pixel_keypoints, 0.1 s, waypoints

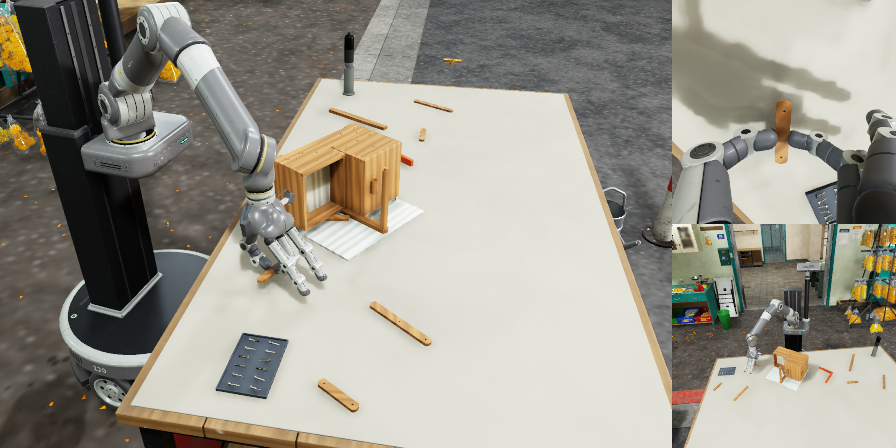R -139 101 1340, 9 87 49, 81 22 -54, 11, tips 0 -20 158, 30 111 168, 0 14 160, -30 111 168. Base. Camera 855, 0 -84 -55

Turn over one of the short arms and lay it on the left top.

R431484500436553498442556502t500502499i500500500m500497499r500500500
